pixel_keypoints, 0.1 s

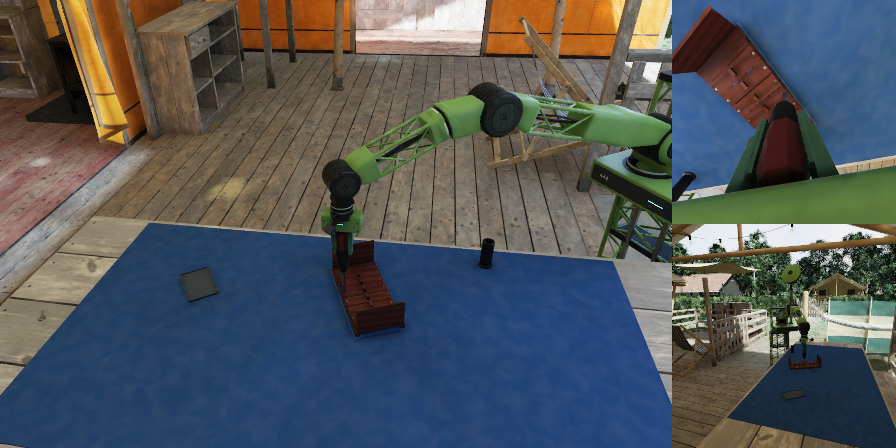R 20 84 1524, 2 85 53, -98 -8 17, 34. Base. Camera 1097, -3 -83 -56

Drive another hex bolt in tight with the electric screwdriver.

R505491501510543503502542499 B500500500
